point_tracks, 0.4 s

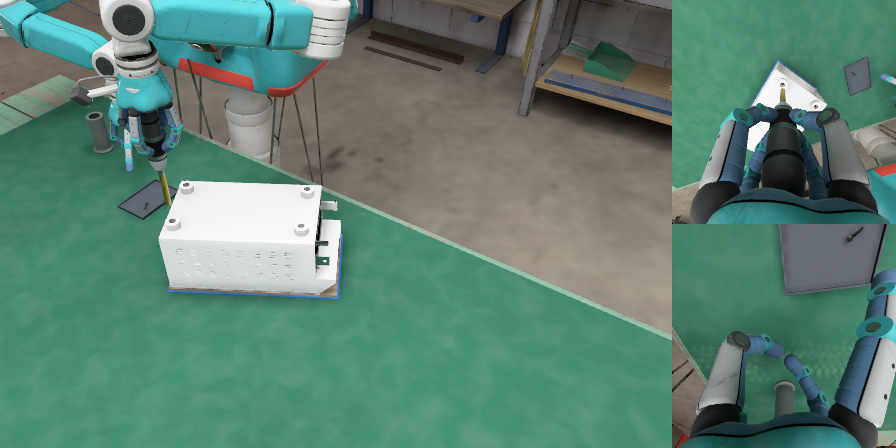R -445 -171 1377, 0 75 66, -100 6 -7, 6, tips 0 -9 111, 96 0 108, 0 10 111, -95 0 109. L -286 -128 968, -2 75 66, -97 -18 17, 22, tips 0 17 123, 18 0 122, 0 -18 122, -17 0 122. Base. Camera 848, 0 -75 -66
0: (124.9, 99.4, 1.298)
1: (142.8, 146.4, 1.378)
2: (131.1, 147.0, 1.376)
3: (0.000, -0.009, 0.111)
4: (0.096, 0.000, 0.108)
5: (0.000, 0.010, 0.111)
6: (-0.095, 0.000, 0.109)
10: (138.8, 72.3, 0.888)
11: (141.2, 139.6, 0.971)
12: (165.8, 143.7, 0.964)
13: (0.000, 0.017, 0.123)
14: (0.018, 0.000, 0.122)
15: (0.000, -0.018, 0.122)
16: (-0.017, 0.000, 0.122)
base: (0.000, 0.000, 0.000)

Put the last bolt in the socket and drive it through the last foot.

0: (125.1, 102.2, 1.292)
1: (143.1, 149.3, 1.371)
2: (131.3, 149.8, 1.370)
4: (0.096, 0.000, 0.109)
6: (-0.096, 0.000, 0.109)
10: (138.7, 71.7, 0.888)
11: (145.4, 139.8, 0.969)
12: (161.4, 142.5, 0.965)
13: (0.001, -0.010, 0.105)
14: (-0.019, 0.003, 0.093)
15: (0.004, 0.016, 0.097)
16: (0.016, 0.004, 0.097)
